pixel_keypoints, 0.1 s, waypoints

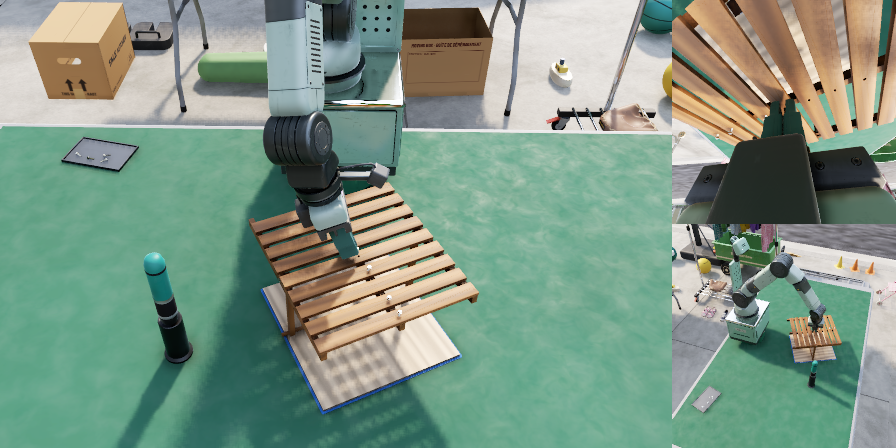R 18 36 1013, 31 67 67, -13 -67 73, 6. Camera 910, 0 -73 -68

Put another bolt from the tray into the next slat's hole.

R486453501513539503510526499
